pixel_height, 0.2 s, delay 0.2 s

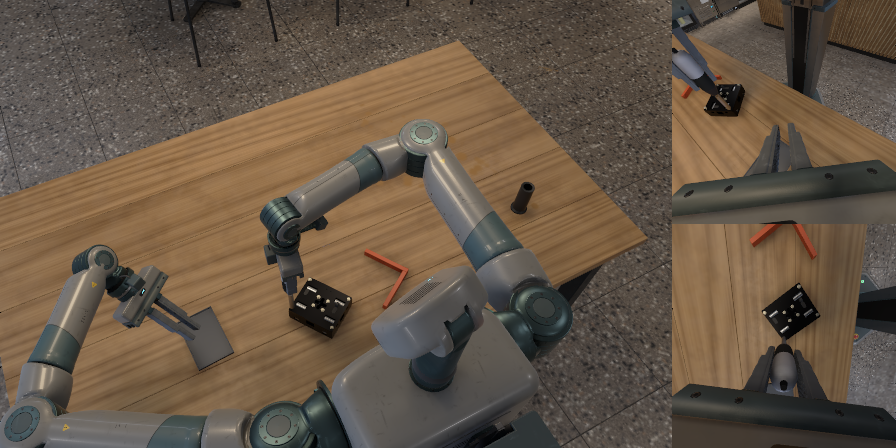R -102 1219 667, 0 100 0, 29 0 -96, 35. L -318 1221 542, 64 73 -23, -32 -2 -95, 15. Base. Camera 1403, 1 83 56, 100 -1 0

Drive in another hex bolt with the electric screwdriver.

R289282177500500500490 L190330182500500500500 B500500500
